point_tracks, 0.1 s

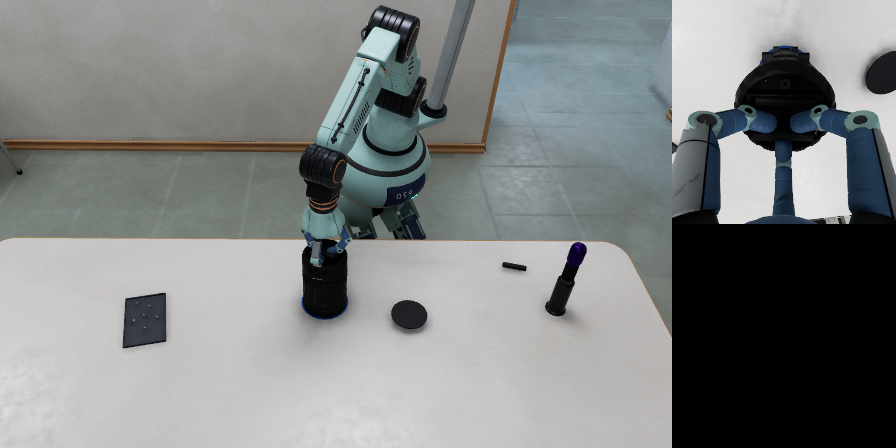R -29 72 1342, -1 75 67, 70 48 -53, 18, tips 0 -17 132, 14 7 132, -16 9 133. Base. Camera 1109, 1 -75 -66
0: (322.2, 214.9, 1.262)
1: (316.5, 250.6, 1.352)
2: (327.9, 259.2, 1.332)
3: (0.000, -0.017, 0.132)
4: (0.014, 0.007, 0.132)
5: (-0.016, 0.009, 0.133)
base: (0.000, 0.000, 0.000)

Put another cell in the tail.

0: (322.1, 216.2, 1.264)
1: (318.7, 253.5, 1.350)
2: (325.7, 258.7, 1.338)
3: (0.000, -0.016, 0.131)
4: (0.012, 0.008, 0.131)
5: (-0.012, 0.007, 0.131)
